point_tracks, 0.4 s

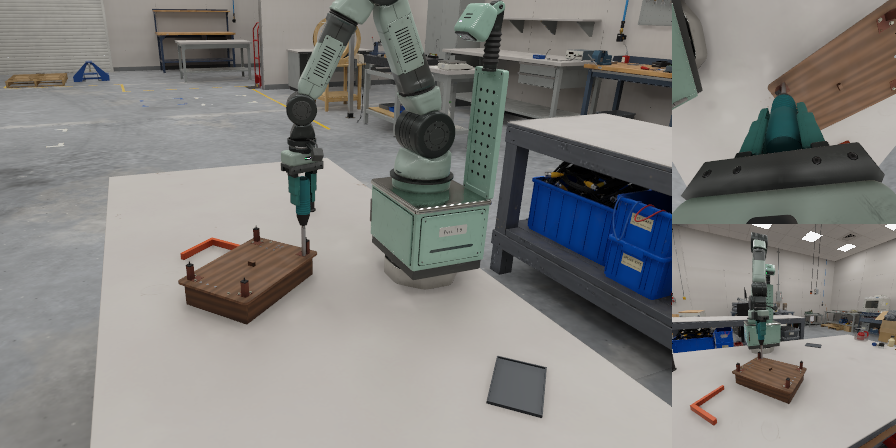R -83 -65 1323, -1 93 37, -79 22 -57, 36. Camera 659, 1 -93 -37
0: (301.0, 150.0, 1.278)
1: (311.0, 194.8, 1.339)
2: (292.4, 199.2, 1.307)

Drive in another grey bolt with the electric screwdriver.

0: (301.0, 149.6, 1.278)
1: (305.2, 195.8, 1.329)
2: (298.4, 197.4, 1.317)
